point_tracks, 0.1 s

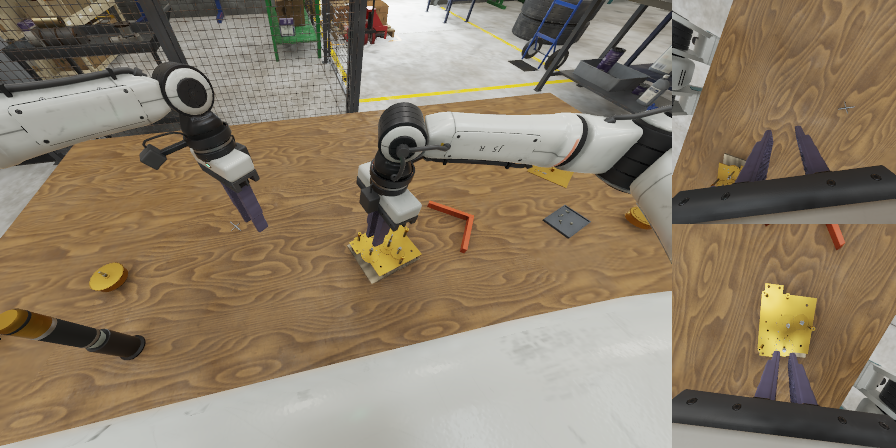R 89 28 522, 0 58 81, 44 73 -53, 16. L -179 -9 504, 12 68 72, -75 -41 52, 40. Base. Head -12 54. Camera 557, 0 -59 -81
0: (382.9, 200.2, 0.425)
1: (369.9, 229.5, 0.531)
2: (378.2, 241.4, 0.513)
10: (228.4, 172.9, 0.417)
11: (245.9, 213.5, 0.519)
12: (261.3, 224.7, 0.488)
base: (0.000, 0.000, 0.000)
head: (-0.208, 0.942)

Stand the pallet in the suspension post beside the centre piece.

0: (382.9, 200.2, 0.424)
1: (369.9, 229.4, 0.531)
2: (378.1, 241.4, 0.512)
10: (225.7, 175.1, 0.433)
11: (239.7, 215.4, 0.532)
12: (260.1, 221.8, 0.511)
